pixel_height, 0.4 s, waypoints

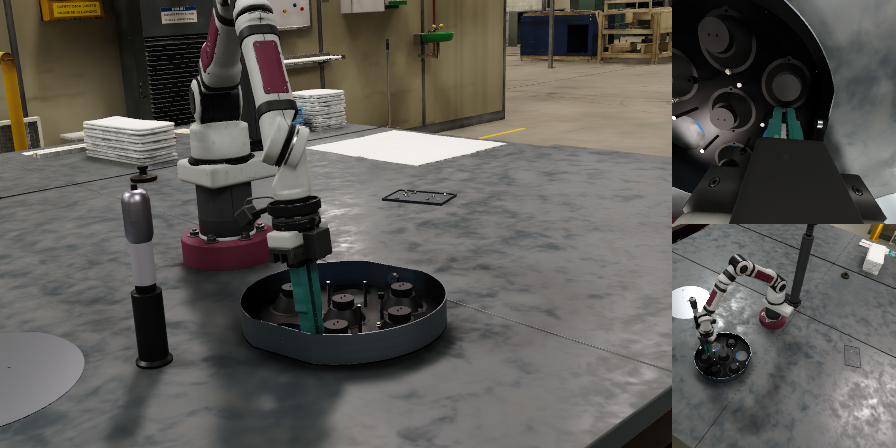R -51 406 953, 9 99 -7, -60 0 -80, 6. Camera 435, -1 27 96, 100 5 0

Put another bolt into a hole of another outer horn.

R311328024500500500498
